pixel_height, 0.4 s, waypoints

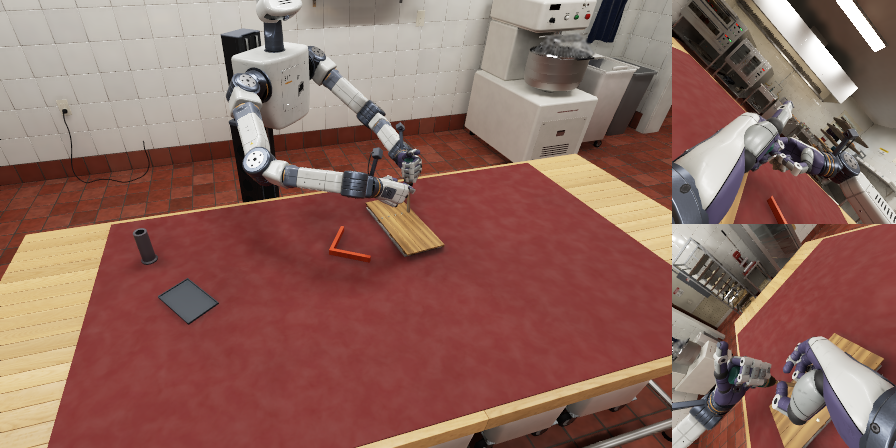R 200 654 1105, 27 32 91, 88 29 -36, 6, tips 18 32 106, 18 62 108, 6 43 74, -10 40 66, -21 39 59. L 198 626 1137, -60 -5 -80, -79 18 59, 0, tips 66 -95 79, 22 -43 76, 5 -41 75, -11 -38 74, -29 -45 76. Base. Camera 833, 0 59 81, 100 0 0

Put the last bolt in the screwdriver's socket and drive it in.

R399182180500500500499t500501500i499500500m500500500r500500500l500500500 L385167201484500478500t498499500i500500495m500499495r500499497l500500499 B500500500
